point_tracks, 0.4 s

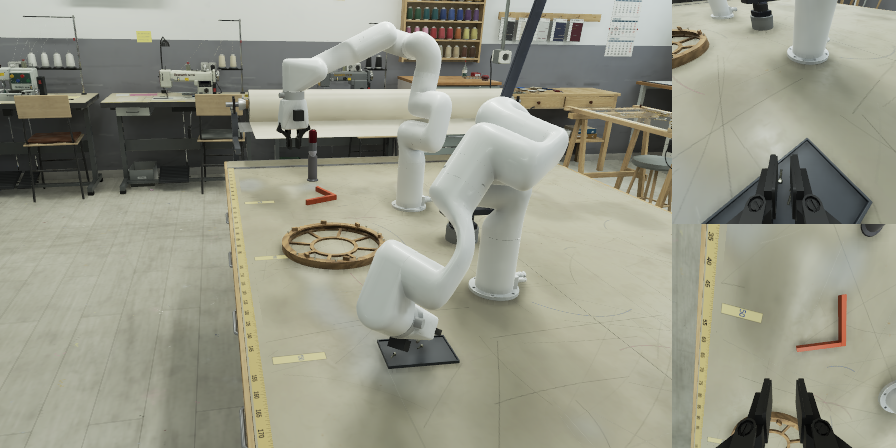R -150 -291 1927, -2 94 35, 89 -14 43, 24. L 172 214 1126, 39 29 88, 87 19 -45, 12. Camera 645, 2 -93 -35
0: (292.6, 106.6, 1.885)
1: (287.0, 141.2, 1.918)
2: (298.5, 140.3, 1.937)
10: (401.7, 318.7, 1.021)
11: (425.2, 328.7, 1.118)
12: (410.6, 324.4, 1.133)

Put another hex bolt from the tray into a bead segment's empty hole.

0: (292.7, 106.5, 1.885)
1: (287.0, 141.2, 1.918)
2: (298.5, 140.3, 1.937)
10: (400.8, 319.1, 1.022)
11: (424.4, 329.2, 1.120)
12: (409.7, 324.9, 1.134)
